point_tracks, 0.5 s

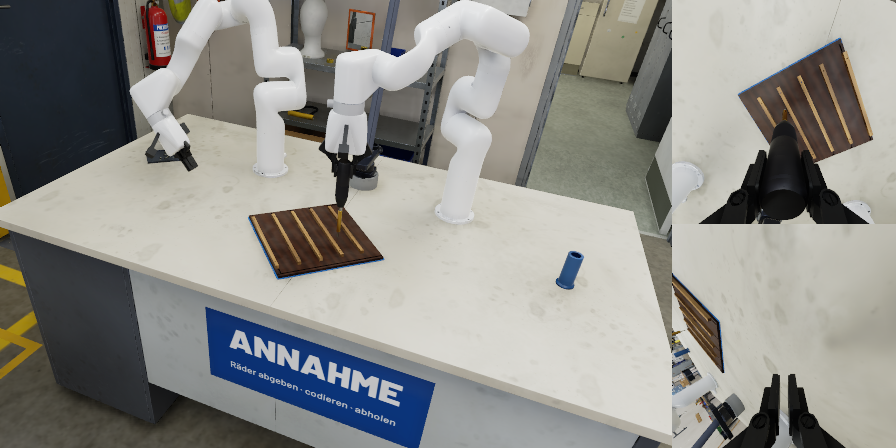R -474 -199 1636, 50 84 20, -61 18 78, 8. L 21 -145 1301, -6 86 51, -99 -10 5, 35. Camera 805, 7 -85 -52
0: (167.1, 128.8, 1.612)
1: (189.9, 160.2, 1.625)
2: (186.6, 162.6, 1.647)
10: (346.5, 121.5, 1.239)
11: (332.5, 165.3, 1.302)
12: (353.6, 167.4, 1.299)

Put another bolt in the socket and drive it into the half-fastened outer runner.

0: (155.3, 116.2, 1.671)
1: (170.8, 150.6, 1.689)
2: (172.5, 149.7, 1.717)
10: (371.8, 127.4, 1.226)
11: (363.2, 171.6, 1.291)
12: (370.7, 173.2, 1.285)
